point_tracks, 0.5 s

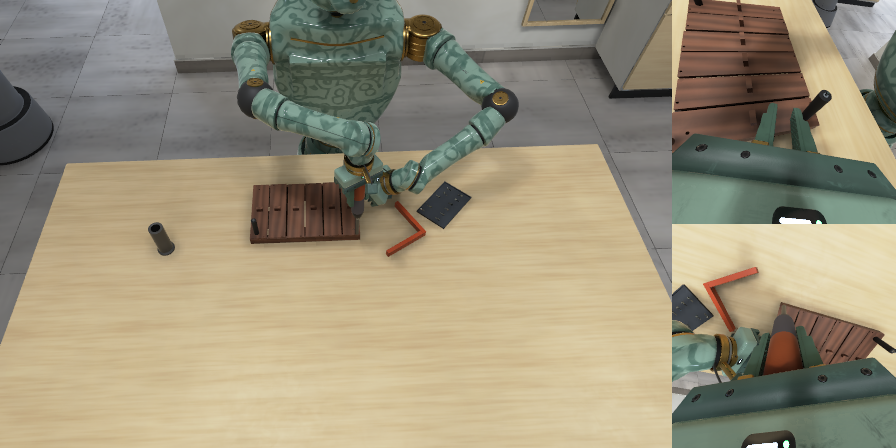R 55 -66 1272, 2 58 82, -85 43 -29, 34. L 50 -94 1459, -75 14 64, 32 -78 54, 20. Base. Camera 1190, -1 -58 -82
0: (357.9, 165.1, 1.174)
1: (365.7, 192.4, 1.280)
2: (347.8, 201.3, 1.264)
10: (385.7, 182.8, 1.382)
11: (354.0, 185.7, 1.470)
12: (349.9, 196.0, 1.448)
base: (0.000, 0.000, 0.000)

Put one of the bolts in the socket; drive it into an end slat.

0: (358.1, 164.6, 1.171)
1: (360.2, 194.8, 1.272)
2: (353.6, 198.1, 1.266)
10: (385.7, 183.0, 1.382)
11: (354.0, 185.9, 1.470)
12: (349.9, 196.1, 1.448)
